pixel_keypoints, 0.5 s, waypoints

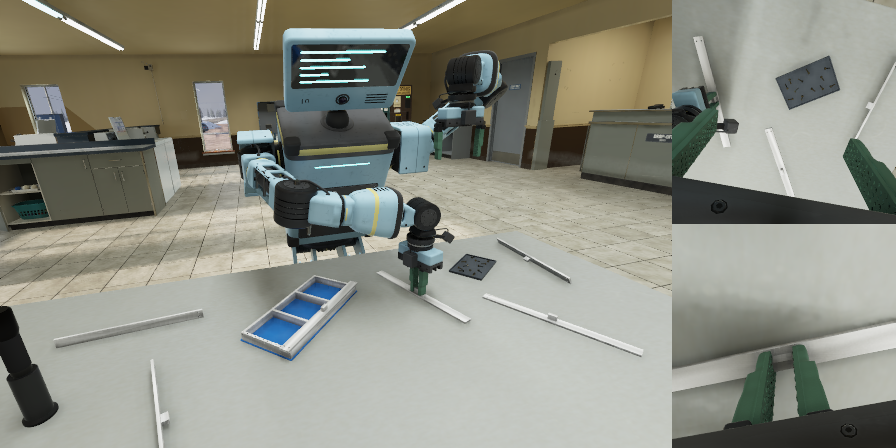R 218 171 872, 4 94 33, 55 26 -79, 17. L 337 -195 907, 4 95 32, 97 -12 22, 110. Base. Camera 474, -4 -95 -32

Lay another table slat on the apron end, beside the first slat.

R572508474567571466574574484 L623325500 B500500500
